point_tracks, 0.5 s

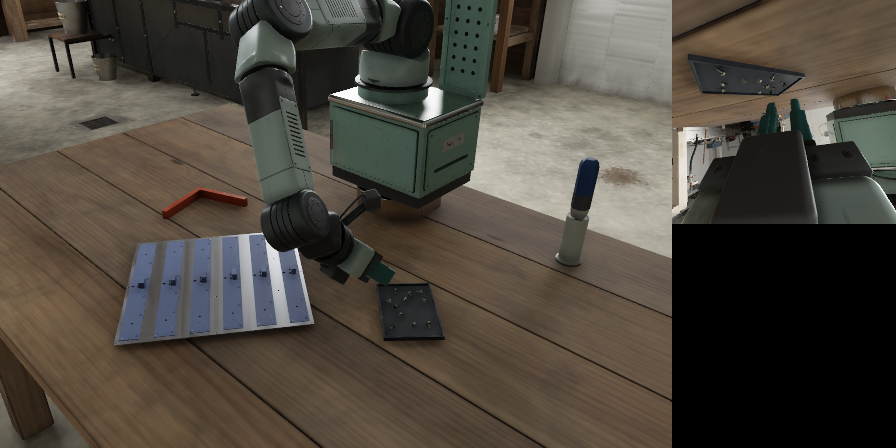R 72 79 983, 57 37 73, -62 -38 68, 20. Camera 609, 0 -88 -48
0: (337.1, 245.9, 0.895)
1: (386.8, 276.1, 0.969)
2: (370.4, 265.6, 0.996)

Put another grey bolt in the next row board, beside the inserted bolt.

0: (355.7, 289.2, 0.873)
1: (409.5, 304.3, 0.949)
2: (391.4, 293.2, 0.976)
